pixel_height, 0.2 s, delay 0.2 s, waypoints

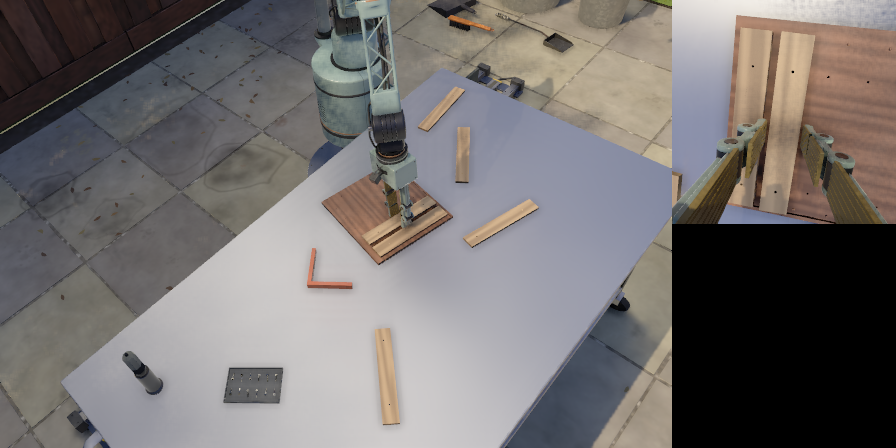R 54 1363 1112, 6 99 -9, -56 11 82, 51. Base. Camera 1404, -8 78 62, 99 10 0

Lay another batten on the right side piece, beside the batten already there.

R399212049500500500499 B500500500
